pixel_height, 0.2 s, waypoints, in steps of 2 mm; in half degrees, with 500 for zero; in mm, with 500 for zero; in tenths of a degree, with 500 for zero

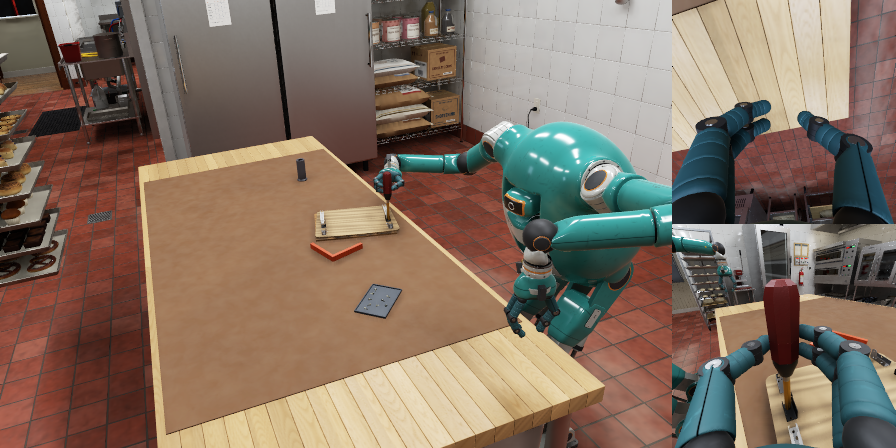R 133 762 1788, -18 4 -98, -98 0 18, 24, tips 0 -21 145, 12 21 146, -12 21 146. L 384 776 963, 0 100 0, 100 0 6, 29, tips 0 24 145, 12 -22 146, -12 -23 146. Base. Camera 1669, -3 45 89, 100 7 0

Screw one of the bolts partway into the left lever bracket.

R387188452500500500485t500522490i500482493m500483494 L529326447500500500500t500500500i500499500m500500500 B500499500
